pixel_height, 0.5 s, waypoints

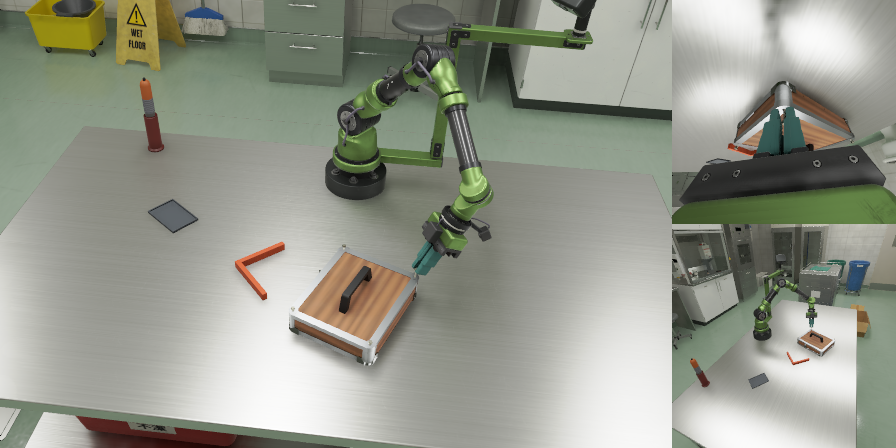R 220 1009 1065, -44 89 -13, 34 3 -94, 8. Camera 1092, 2 64 77, 100 -3 0

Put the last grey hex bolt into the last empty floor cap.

R419267081500500500492
